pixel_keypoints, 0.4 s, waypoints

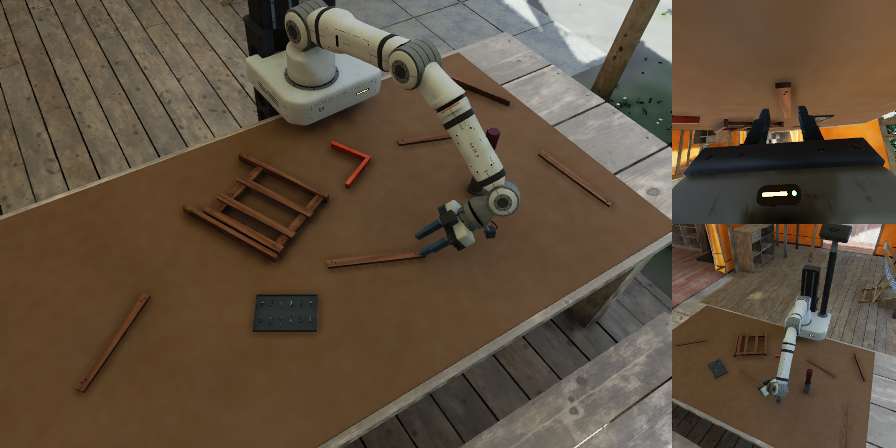R 217 48 1294, -76 48 44, 14 78 -61, 40. Base. Camera 1849, 1 -62 -78

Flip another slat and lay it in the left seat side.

R625505519582526516587552520 B500500500
